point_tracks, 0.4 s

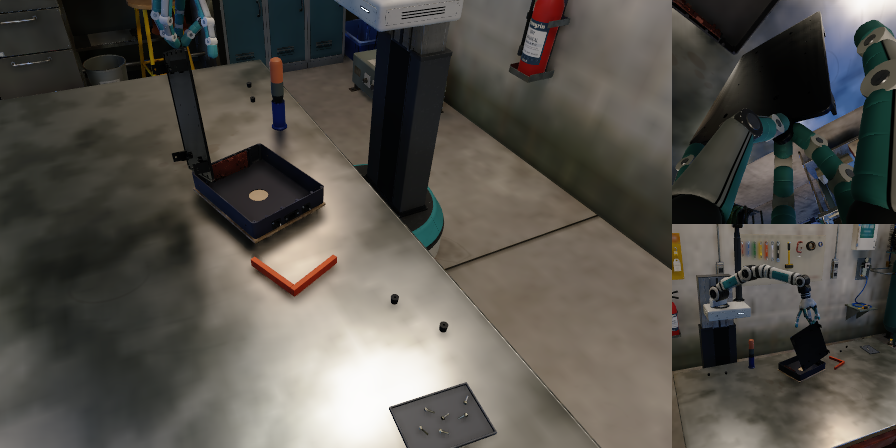R -306 -360 972, -18 88 44, -80 13 -59, 4, tips 0 -6 145, 89 -29 145, 7 11 145, -8 10 145, -89 -29 145. Base. Camera 773, 2 -76 -65
0: (181.8, -27.6, 0.920)
1: (185.2, 40.4, 0.980)
2: (173.0, 39.3, 0.965)
3: (0.000, -0.006, 0.145)
4: (0.089, -0.029, 0.145)
5: (0.007, 0.011, 0.145)
6: (-0.008, 0.010, 0.145)
7: (-0.089, -0.029, 0.145)
base: (0.000, 0.000, 0.000)

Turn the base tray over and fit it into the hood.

0: (181.9, -28.8, 0.919)
1: (184.8, 39.3, 0.978)
2: (173.3, 38.2, 0.964)
3: (0.001, 0.014, 0.130)
5: (0.003, -0.008, 0.134)
6: (-0.002, -0.005, 0.135)
